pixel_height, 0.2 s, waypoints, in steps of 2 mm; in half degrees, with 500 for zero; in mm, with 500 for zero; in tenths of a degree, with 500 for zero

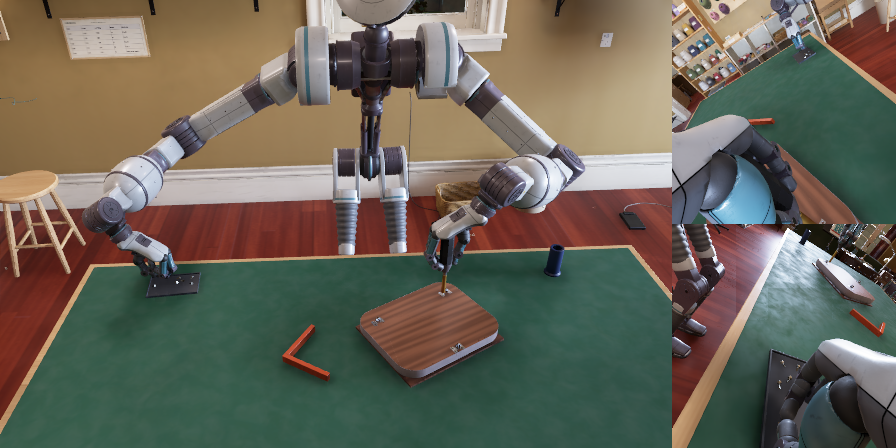R -557 1019 1333, -4 100 4, 98 5 -20, 0, tips 24 47 132, 28 68 135, 9 55 79. L 267 877 1199, 0 100 0, 98 0 20, 21, tips 24 -38 153, 34 -78 154, 8 -80 154. Base. Camera 1795, -1 53 85, 100 3 0

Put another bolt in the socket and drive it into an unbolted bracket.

R162275396504517505500t501504498i501496498m500500500 L445259459500500500485t501474491i498511496m500513494 B500500500
